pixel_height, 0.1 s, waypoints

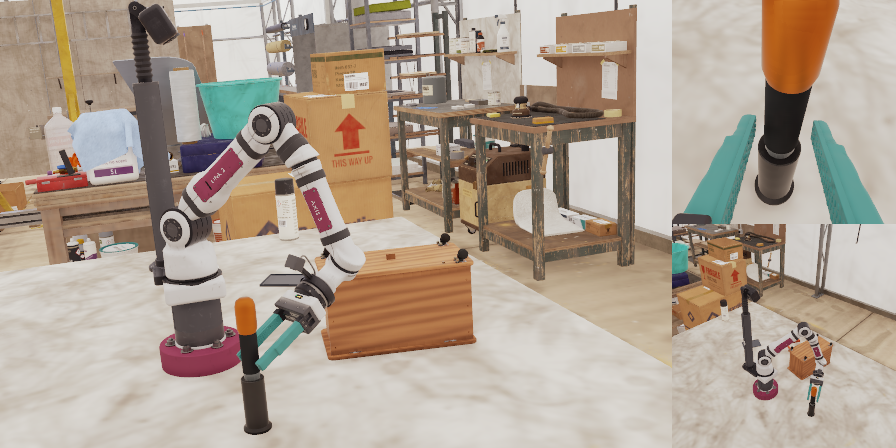R -175 485 1166, -67 47 -58, -66 -1 75, 44. Camera 608, -2 22 97, 100 8 0

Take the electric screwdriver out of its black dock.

R248362118500500500500
